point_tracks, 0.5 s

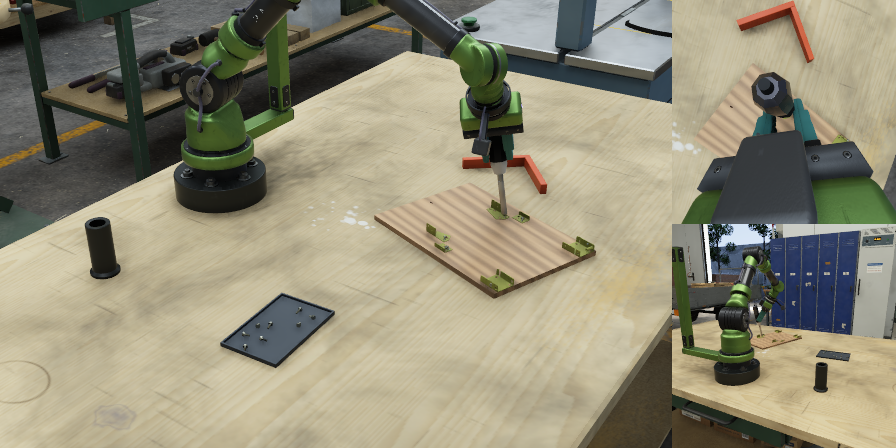R 271 -123 1491, 24 52 82, 97 -9 -23, 28. Camera 1503, -2 -88 -48
0: (489.0, 105.3, 1.393)
1: (481.9, 151.5, 1.497)
2: (510.6, 148.4, 1.486)

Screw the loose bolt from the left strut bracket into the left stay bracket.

0: (488.9, 105.4, 1.393)
1: (490.0, 150.8, 1.493)
2: (502.1, 149.5, 1.489)
